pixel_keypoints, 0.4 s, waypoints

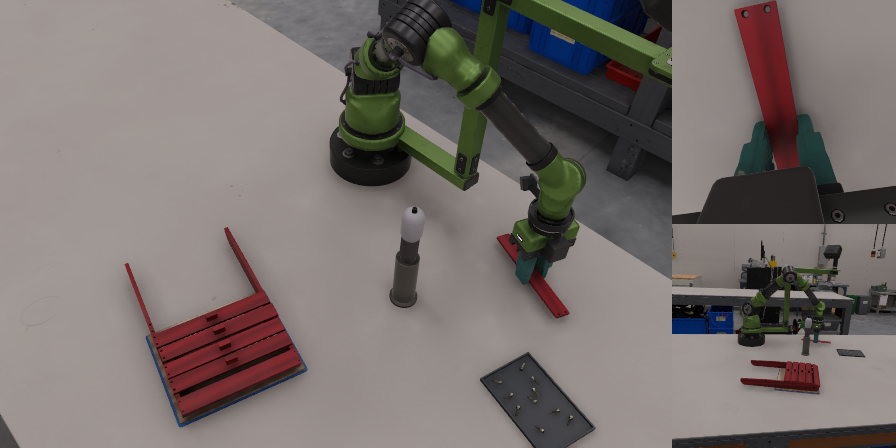R 339 82 1143, 0 68 73, -93 27 -24, 24. Camera 910, 0 -68 -73

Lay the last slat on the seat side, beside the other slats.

R710487485699557484689562489
